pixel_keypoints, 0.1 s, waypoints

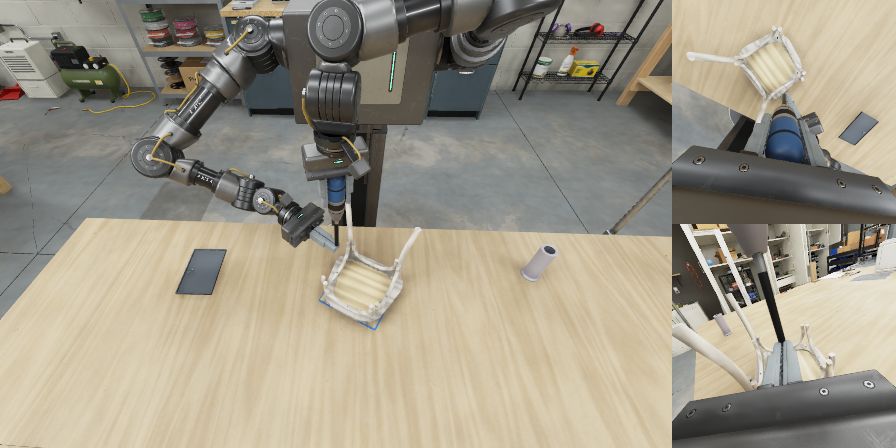R -6 52 731, 79 53 -32, -61 59 -52, 2. L 0 -52 608, 1 66 75, -97 18 -15, 35. Base. Camera 713, -2 -67 -74

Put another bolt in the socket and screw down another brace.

R460491502500524504493537497 L498383499494461503504459494 B500500501
